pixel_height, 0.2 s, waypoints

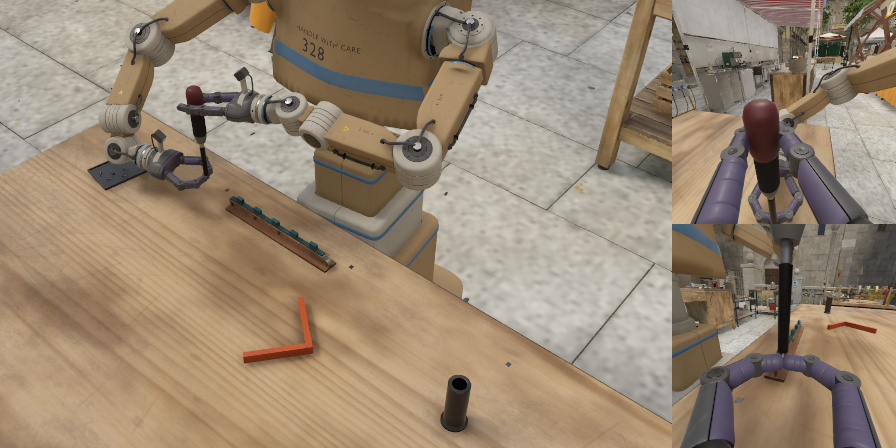R -304 1102 1379, 90 4 -44, -44 0 -90, 0, tips 0 -8 129, 0 5 130. L -303 906 1405, -89 11 44, 44 -1 90, 19, tips 0 -5 151, 0 -40 157. Base. Camera 1178, -1 67 74, 100 1 0

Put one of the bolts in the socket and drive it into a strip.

R207178076500500500501t500502499i500496498 L197097273499500500485t501449460i499568481
